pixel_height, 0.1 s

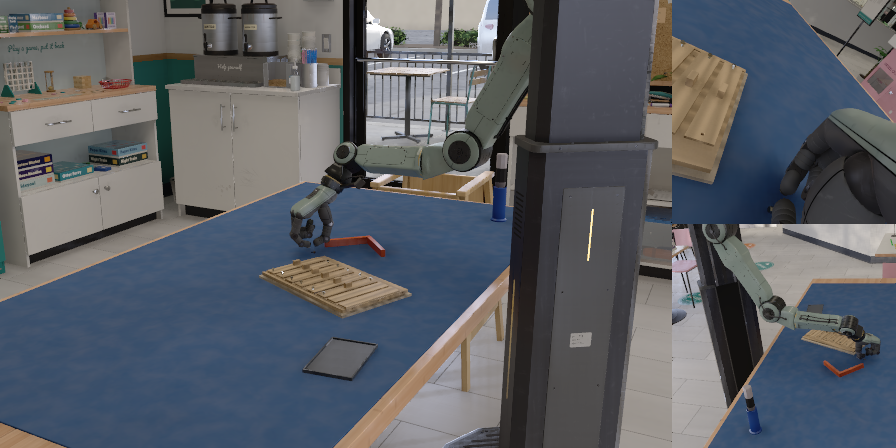R -68 621 1905, 3 100 -9, -94 0 -35, 0, tips 22 43 129, 24 69 131, 8 52 89, -13 49 80. Base. Camera 637, 0 28 96, 100 1 0

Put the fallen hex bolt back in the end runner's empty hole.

R312246016498530501500t500499500i500499500m500500500r500500499 B500500500
